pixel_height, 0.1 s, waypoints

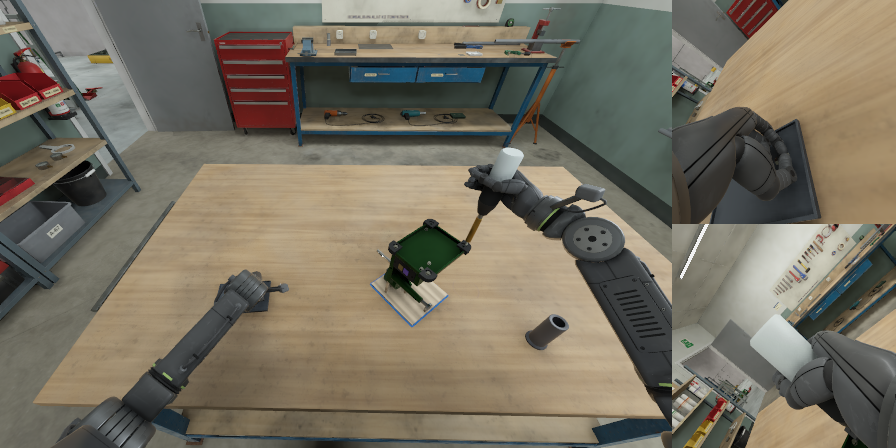R 263 281 427, -94 -3 34, 34 -4 94, 0, tips 15 43 98, 17 45 104, 4 35 100, -11 40 102, -24 56 92. L -217 671 406, 0 100 0, 36 0 -93, 0, tips 15 -34 89, 16 -46 90, 6 -38 53, -9 -36 47, -18 -35 43. Base. Camera 671, 0 69 72, 100 0 0

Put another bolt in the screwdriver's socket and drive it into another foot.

R472174390500500500500t507525482i499472483m500500499r500499500l500500500 L257301009499501500501t501495498i501505498m500500500r500500500l500500500 B500501500
